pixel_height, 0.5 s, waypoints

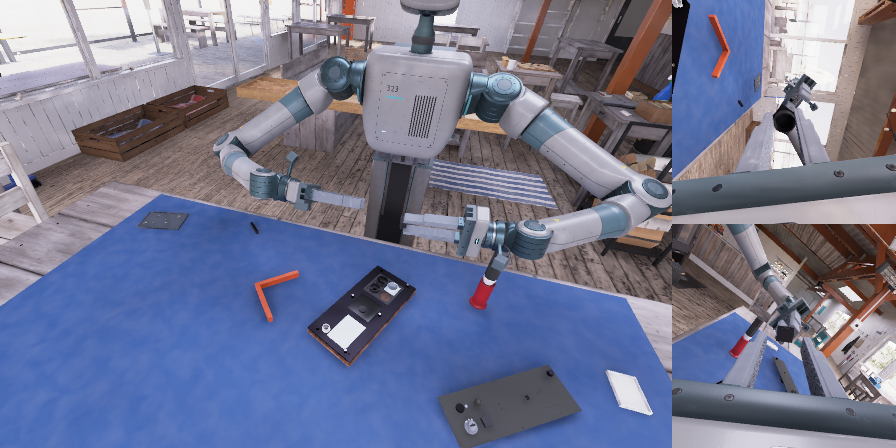R 74 435 659, 96 1 -28, -24 -50 -83, 50. L 194 452 601, -95 10 29, -16 -97 -20, 30. Base. Camera 726, 3 61 79, 100 -4 0

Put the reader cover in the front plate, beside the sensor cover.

R357202291500500501500 L385210288506500511470 B500500500
